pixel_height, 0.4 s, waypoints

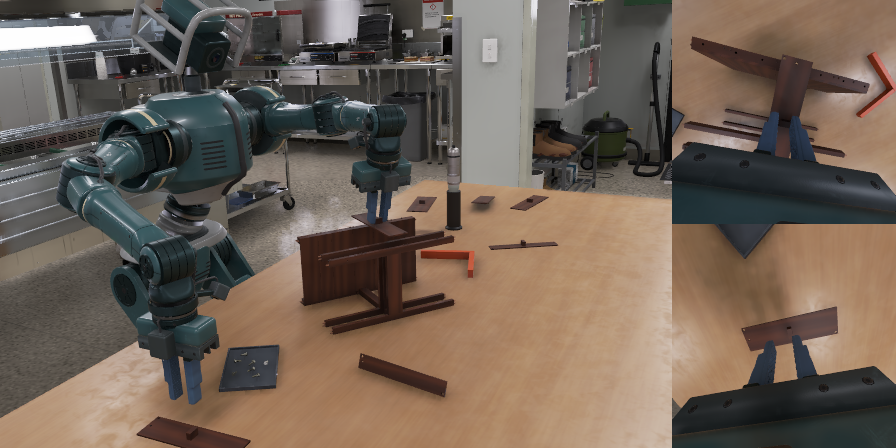R -252 522 891, 0 100 0, 90 0 -44, 24. L 65 399 1344, -10 97 24, 91 0 41, 17. Base. Camera 595, -2 29 96, 100 5 0

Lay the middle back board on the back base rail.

R184391073 L377216194500500500483 B500500500
